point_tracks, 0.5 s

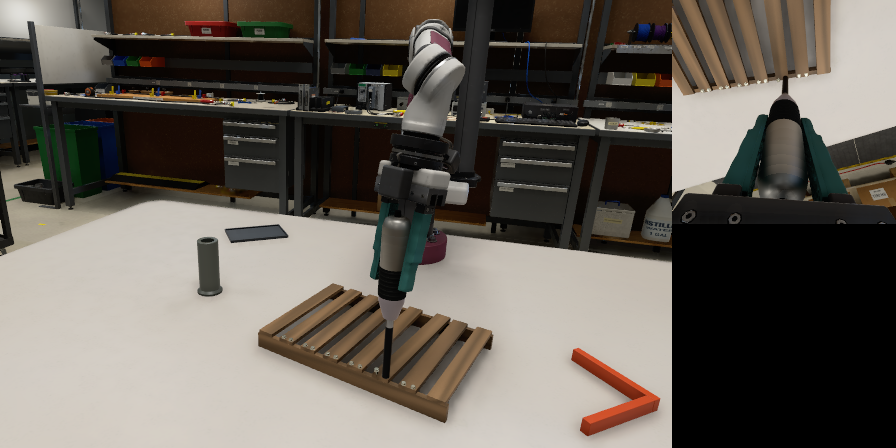R 70 64 611, -18 97 17, 68 25 -69, 36. Camera 428, 3 -95 -31
0: (410.9, 179.9, 0.591)
1: (374.7, 267.4, 0.631)
2: (408.7, 281.7, 0.592)

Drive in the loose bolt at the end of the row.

0: (408.0, 178.5, 0.593)
1: (375.8, 268.8, 0.624)
2: (407.4, 278.7, 0.598)
